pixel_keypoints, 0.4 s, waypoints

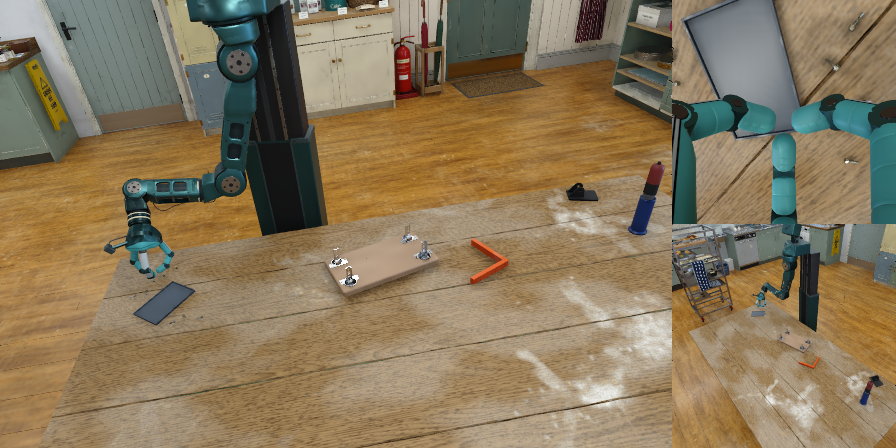R -522 147 1312, 14 92 36, -19 -33 93, 15, tips 0 -16 136, 13 8 136, -13 8 136. Base. Camera 870, -11 -82 -56

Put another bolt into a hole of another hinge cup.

R298534527307594522312584528t500500500i500500500m500500500 B500500500
